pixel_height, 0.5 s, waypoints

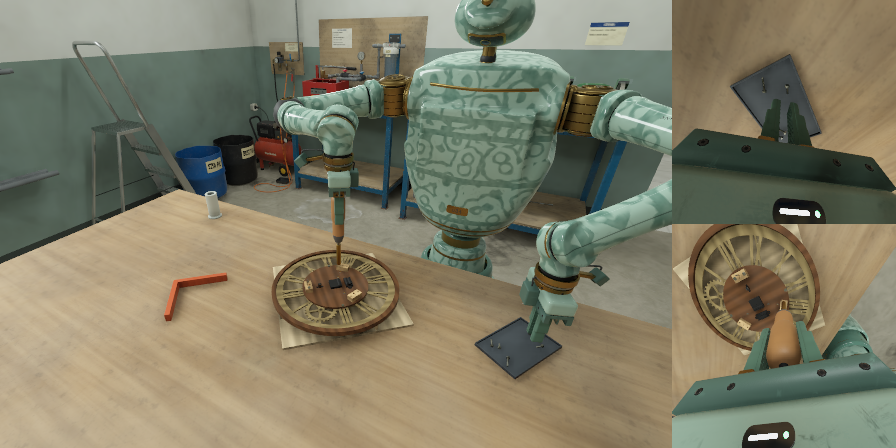R 1 389 746, 0 100 0, -4 0 100, 34. L 393 535 509, 0 100 -1, -16 -1 -99, 12. Base. Camera 578, -1 49 87, 100 1 0

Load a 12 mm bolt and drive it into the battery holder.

R338216184500500500490 L535334036500500500500 B500500500
